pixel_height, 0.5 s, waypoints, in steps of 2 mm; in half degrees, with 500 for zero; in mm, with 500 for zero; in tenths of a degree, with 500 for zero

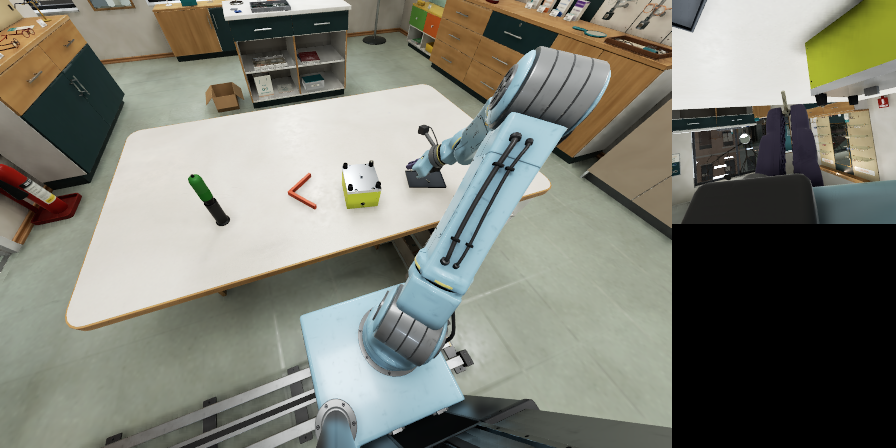R 262 514 619, -53 71 46, -62 4 -79, 6. Base. Camera 1408, 0 81 58, 100 0 0

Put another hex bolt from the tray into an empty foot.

R391167461539477554494
